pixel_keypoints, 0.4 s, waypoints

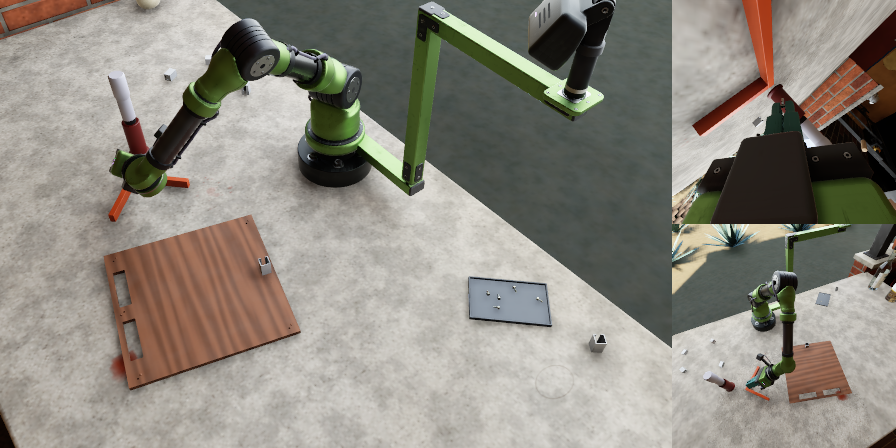R -432 -126 1332, -41 -19 89, -84 -31 -45, 6. Camera 970, 0 -68 -74

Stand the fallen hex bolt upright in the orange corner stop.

R313425514301408504292409505
